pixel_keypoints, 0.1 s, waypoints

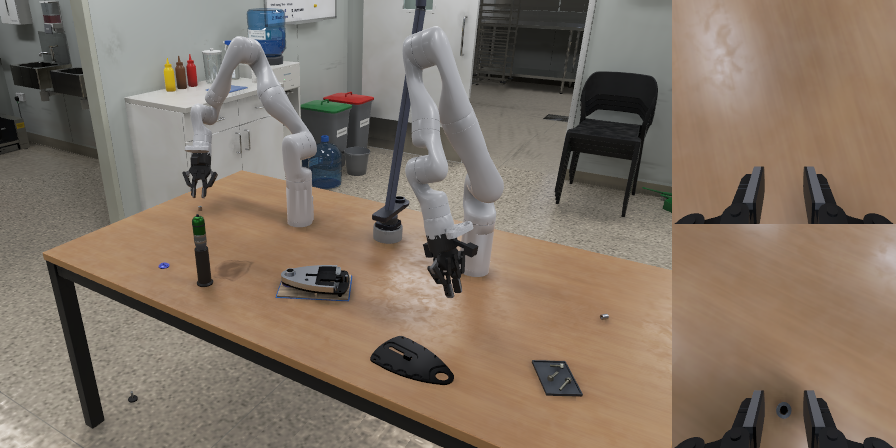R -521 -123 2122, -2 98 -18, -100 -2 4, 28. L 300 160 1438, 24 96 16, -72 29 -63, 28. Camera 844, 0 -91 -42

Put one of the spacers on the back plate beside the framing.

R365405500369450500357450500 L637527485641598492648588492
